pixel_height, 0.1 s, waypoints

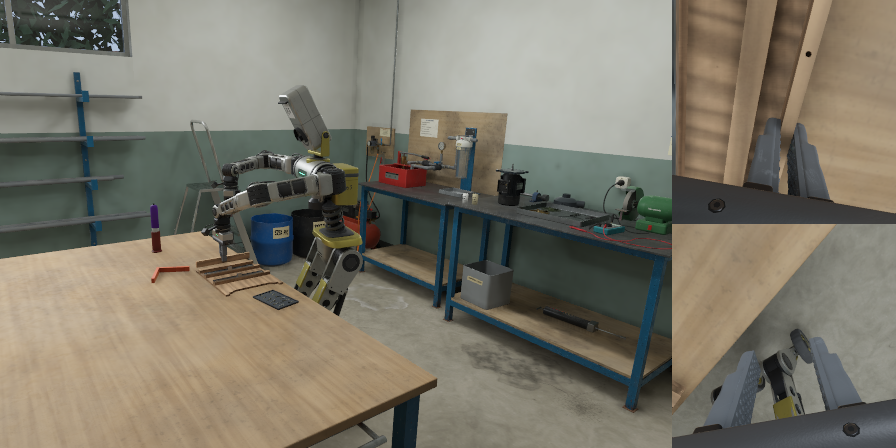R -492 536 2245, 0 100 0, -1 0 100, 42. L -468 666 1951, 1 100 0, -59 0 81, 8. Base. Camera 708, 1 25 97, 100 -3 0

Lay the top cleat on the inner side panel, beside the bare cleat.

R230212173 L222259034500500500498 B500500500
